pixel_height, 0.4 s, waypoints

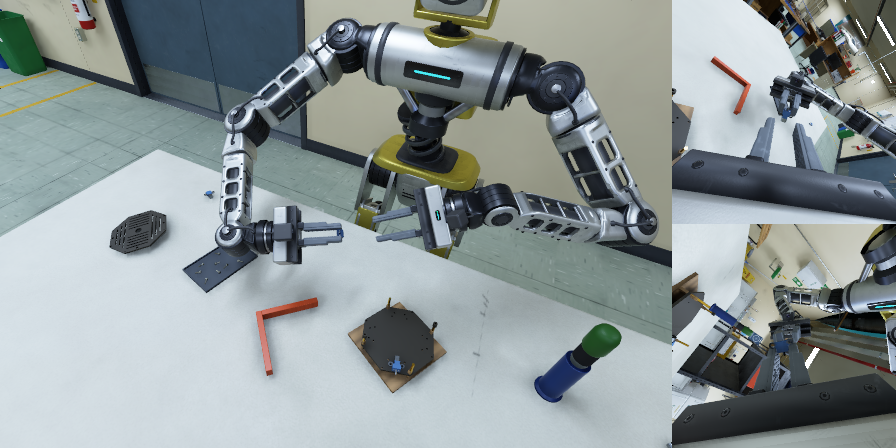R 17 483 493, 99 -16 -4, -5 -56 83, 14. L 103 459 484, -94 35 5, -19 -60 78, 27. Base. Camera 658, 3 68 73, 100 -4 0

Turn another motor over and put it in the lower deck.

R342233198510497478486 L375228196500500500500 B500500500
